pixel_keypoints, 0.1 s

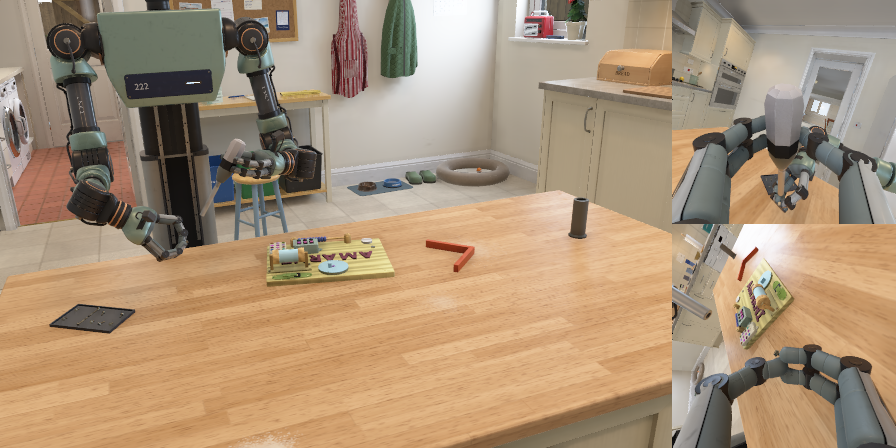R -352 51 1394, 79 44 42, -22 85 -48, 0, tips 0 -5 129, 12 4 130, -12 4 130. L -239 -145 1369, -65 5 -76, -69 -46 56, 27, tips 0 22 144, 12 -23 146, -12 -23 146. Base. Camera 617, -4 -94 -34

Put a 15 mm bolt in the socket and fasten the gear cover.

R304497500353523501350535501t500503498i500498499m500498499 L434407500392400497400409503t500470485i500526490m500526490
